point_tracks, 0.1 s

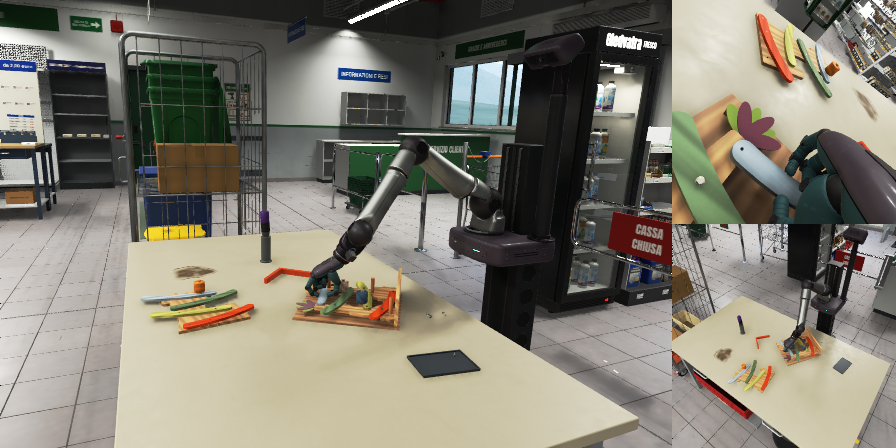R -40 232 1468, 0 97 26, -100 -1 3, 12, tips 17 29 106, 17 66 107, 7 45 63, -10 43 56, -22 42 51. Base. Camera 573, 3 -98 -22
0: (322.0, 260.7, 1.437)
1: (327.4, 296.8, 1.467)
2: (317.4, 296.7, 1.468)
3: (0.017, 0.029, 0.106)
4: (0.017, 0.066, 0.107)
5: (0.007, 0.045, 0.063)
6: (-0.010, 0.043, 0.056)
7: (-0.022, 0.042, 0.051)
base: (0.000, 0.000, 0.000)

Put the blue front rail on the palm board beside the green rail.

0: (322.0, 260.7, 1.437)
1: (325.5, 296.7, 1.468)
2: (319.2, 296.7, 1.468)
3: (0.017, 0.033, 0.105)
4: (0.018, 0.062, 0.106)
5: (0.007, 0.044, 0.063)
6: (-0.011, 0.043, 0.056)
7: (-0.021, 0.041, 0.052)
